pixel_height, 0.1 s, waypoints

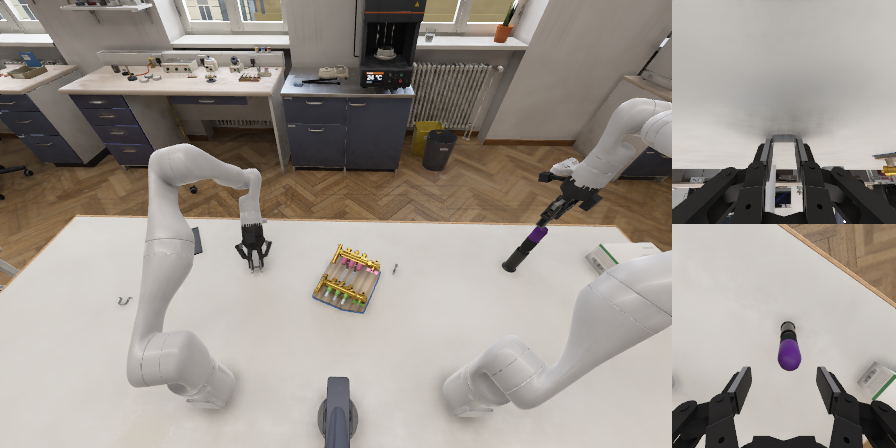R 646 557 540, -3 100 1, 87 2 49, 71. L -297 799 543, 9 73 -68, 99 0 13, 25. Camera 826, 0 73 68, 100 0 0

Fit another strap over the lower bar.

R551218265499501496500 L255262027499501500491
